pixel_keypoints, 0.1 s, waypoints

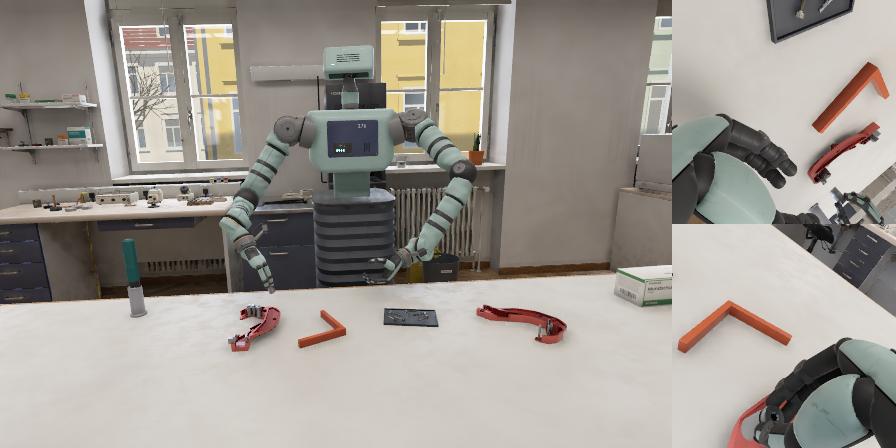R -196 170 1147, 32 89 32, 38 19 -91, 11, tips 14 28 104, 18 52 105, 4 51 105. L 103 139 1217, -87 -22 -44, 28 -96 -8, 32, tips 12 -17 104, 18 -62 105, 3 -61 105. Base. Camera 515, -3 -97 -22

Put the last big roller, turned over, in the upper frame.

R403535500410591489411596497t501508498i500494498m500498499 L563574500534556500530575499t500499500i500500500m500500500 B500500500
